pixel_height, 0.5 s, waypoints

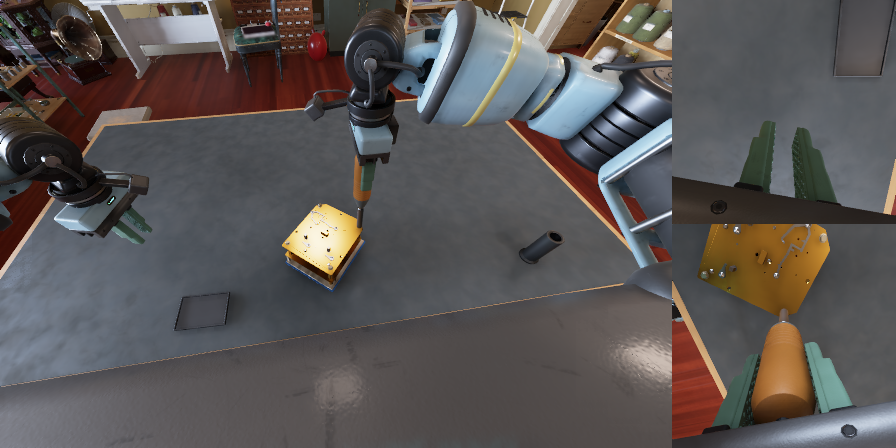R 54 329 345, 2 100 -2, -12 3 99, 37. L -404 416 269, 0 100 0, -12 0 -99, 17. Camera 589, 0 82 58, 100 0 0

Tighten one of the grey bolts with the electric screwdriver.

R363177257502500503490 L139232172
